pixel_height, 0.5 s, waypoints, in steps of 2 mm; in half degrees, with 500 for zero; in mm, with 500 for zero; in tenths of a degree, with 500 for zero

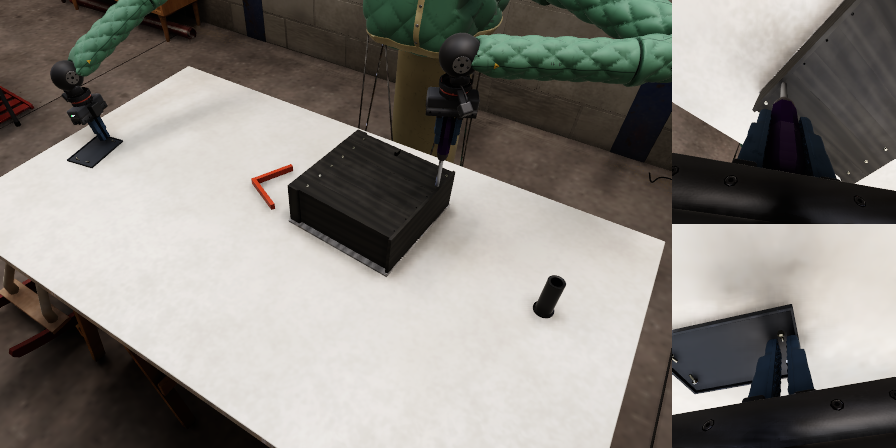R -752 978 1361, 23 97 -8, 36 0 93, 8. L 256 722 990, 0 100 0, -99 0 12, 27. Base. Camera 1758, 0 71 70, 100 0 0

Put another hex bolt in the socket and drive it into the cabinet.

R103135388499500500501 L444139516500500500490 B500500500
